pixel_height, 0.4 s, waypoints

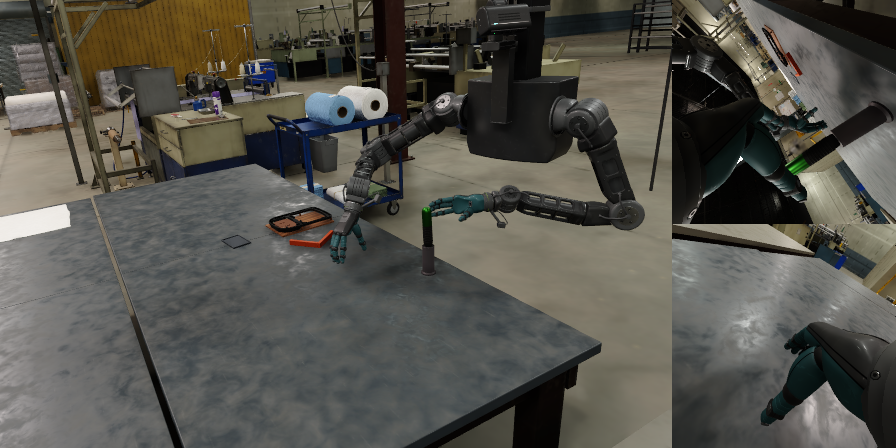R 2 695 1517, 13 98 -12, -68 0 -73, 96, tips 16 -12 123, 21 106 124, 4 106 125, -12 106 122. L 318 595 1542, -75 2 -66, 66 -4 -75, 96, tips 15 13 123, 21 -104 125, 4 -106 125, -13 -107 122. Base. Camera 772, -3 36 93, 100 8 0

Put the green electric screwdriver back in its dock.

done
